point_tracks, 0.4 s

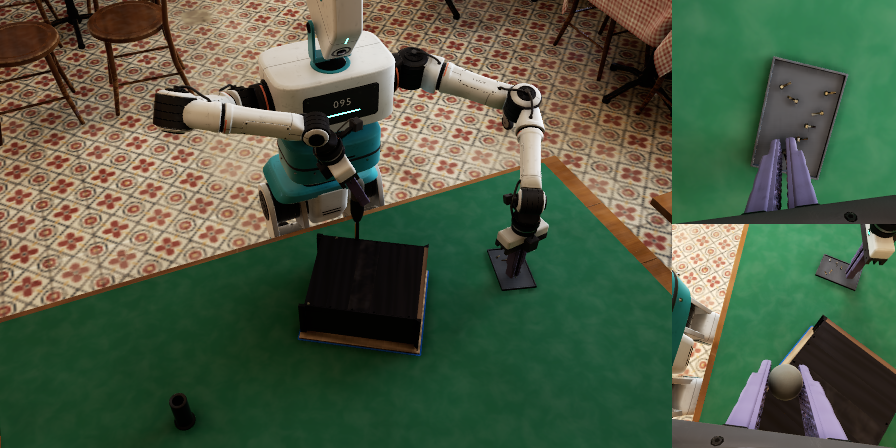R 60 -72 1647, 40 52 75, 37 66 -66, 33. L 477 127 1791, 2 71 71, 88 -34 31, 7. Base. Camera 2160, -2 -70 -71
0: (339.8, 165.6, 1.556)
1: (354.9, 187.3, 1.664)
2: (363.4, 200.8, 1.629)
10: (519.7, 239.7, 1.706)
11: (515.9, 268.4, 1.796)
12: (507.9, 272.1, 1.787)
base: (0.000, 0.000, 0.000)

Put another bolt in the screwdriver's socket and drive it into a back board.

0: (340.3, 166.1, 1.561)
1: (357.6, 192.1, 1.658)
2: (360.9, 197.3, 1.645)
10: (514.8, 241.7, 1.720)
11: (510.6, 271.0, 1.807)
12: (503.9, 272.7, 1.804)
